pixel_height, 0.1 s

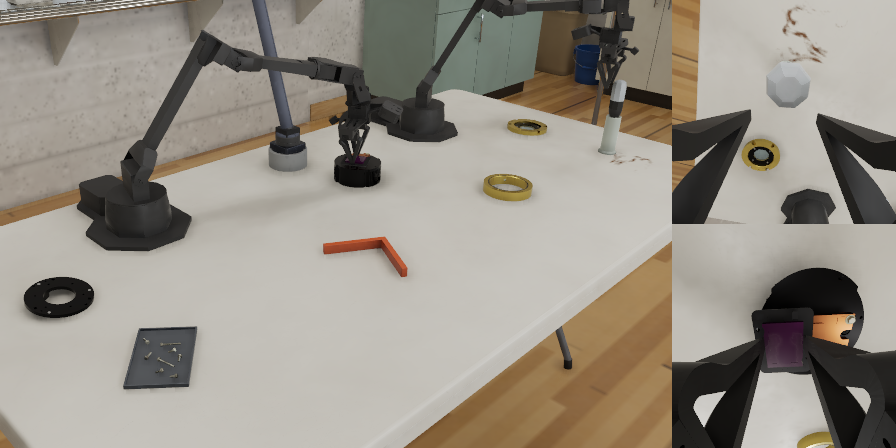R 59 630 1616, 6 100 7, 29 -9 95, 33. L 738 509 1885, 1 100 0, -51 0 -86, 60. Camera 703, 1 45 89, 100 -2 0

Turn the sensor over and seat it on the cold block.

R355152079499500501496 L607080195500500500501
